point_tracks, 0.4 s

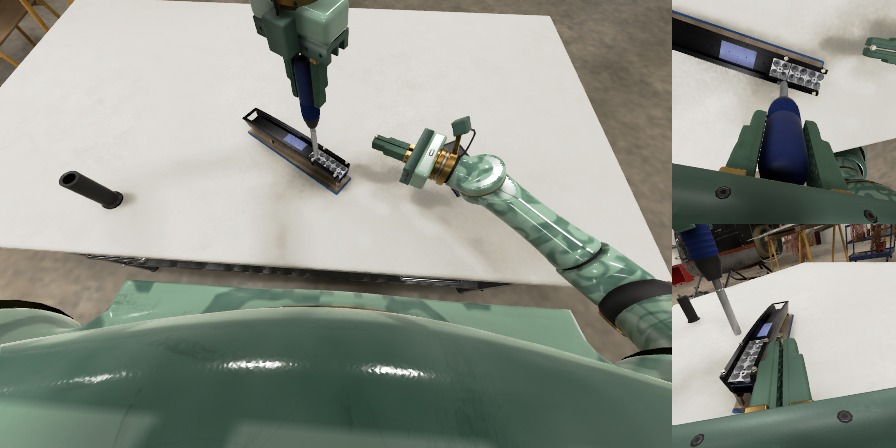R 91 -172 474, -87 -43 25, 49 -81 32, 2. L -43 -209 355, 0 36 93, 83 52 -20, 32. Base. Camera 491, 0 -36 -93
0: (433.6, 162.2, 0.444)
1: (375.9, 145.4, 0.471)
2: (380.3, 138.3, 0.478)
10: (295.2, -9.3, 0.243)
11: (321.2, 98.0, 0.350)
12: (294.5, 84.6, 0.360)
base: (0.000, 0.000, 0.000)

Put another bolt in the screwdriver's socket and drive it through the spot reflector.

0: (433.6, 162.3, 0.445)
1: (376.2, 145.3, 0.472)
2: (380.2, 138.7, 0.478)
10: (367.7, -67.0, 0.213)
11: (362.4, 65.2, 0.323)
12: (350.4, 59.8, 0.328)
